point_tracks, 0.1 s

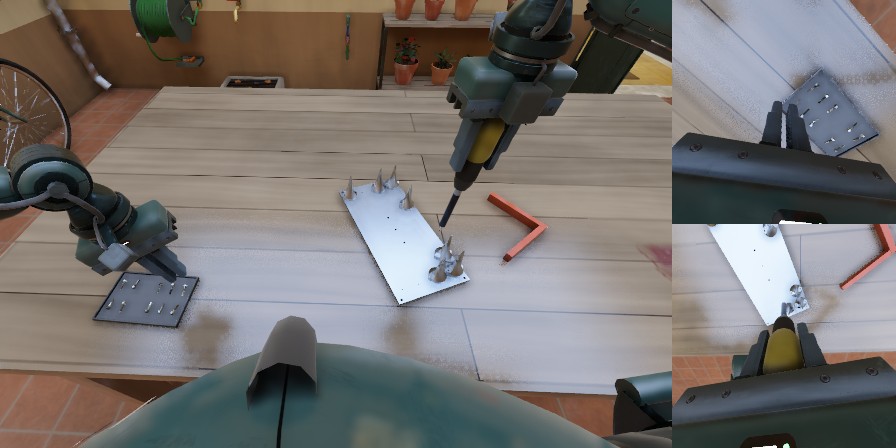R 185 -87 396, -4 66 75, 99 -7 11, 35. L -265 77 481, 23 62 75, -88 47 -11, 7. Base. Camera 485, 0 -66 -75
0: (517.8, 63.4, 0.306)
1: (453.5, 159.5, 0.393)
2: (491.6, 157.7, 0.399)
10: (115.0, 225.3, 0.391)
11: (165.3, 274.4, 0.480)
12: (181.1, 266.3, 0.483)
base: (0.000, 0.000, 0.000)

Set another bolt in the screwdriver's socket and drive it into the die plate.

0: (511.8, 88.3, 0.326)
1: (466.4, 173.7, 0.416)
2: (480.4, 172.5, 0.417)
10: (108.3, 235.3, 0.401)
11: (148.5, 281.6, 0.490)
12: (165.7, 278.4, 0.491)
